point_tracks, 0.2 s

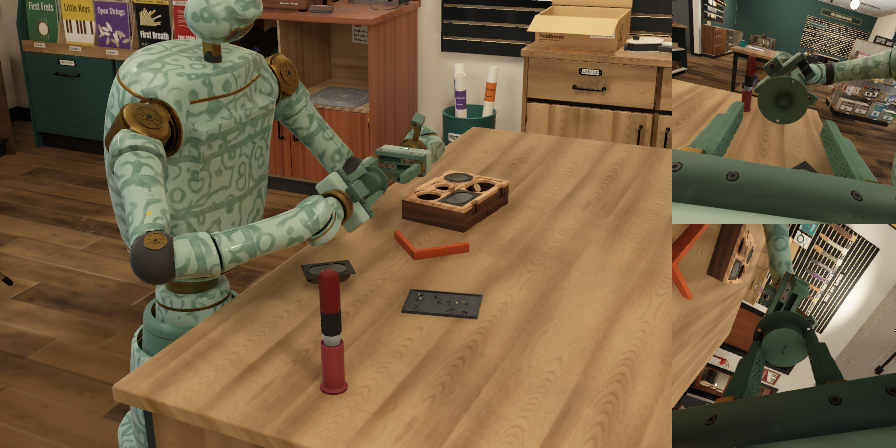R 64 -78 1858, 48 -35 80, -59 -81 1, 43. L 97 -101 1917, -48 35 -81, -88 -15 45, 82. Base. Camera 855, -3 -93 -38
0: (337.9, 203.8, 1.761)
1: (376.5, 196.6, 1.857)
2: (357.8, 171.1, 1.858)
10: (406.9, 156.5, 2.014)
11: (360.3, 170.4, 1.940)
12: (405.3, 176.8, 1.894)
base: (0.000, 0.000, 0.000)

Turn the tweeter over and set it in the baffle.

0: (338.0, 203.7, 1.761)
1: (374.8, 194.0, 1.857)
2: (359.7, 173.4, 1.858)
10: (403.6, 158.7, 2.002)
11: (356.6, 172.9, 1.928)
12: (401.9, 179.4, 1.882)
